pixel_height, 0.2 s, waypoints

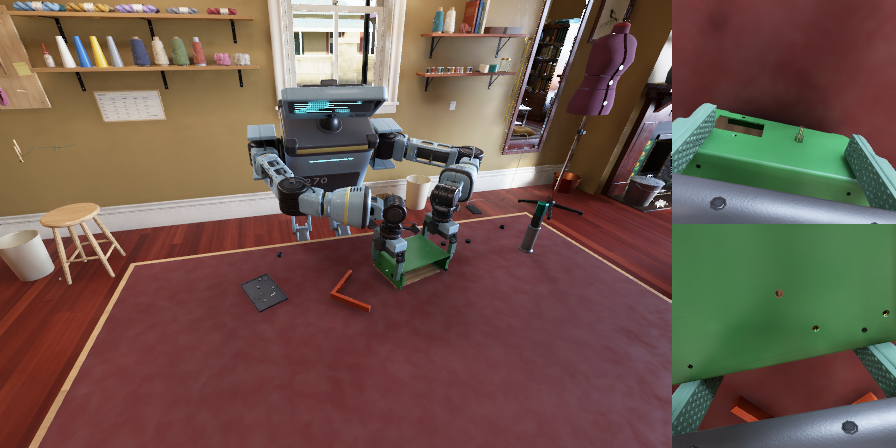R 162 623 783, -4 100 -2, 47 0 -88, 110. L 360 623 890, 4 100 3, 47 1 -88, 110. Base. Camera 688, 0 51 86, 100 0 0

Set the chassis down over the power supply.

R386265064500502499500 L434247064499500501500
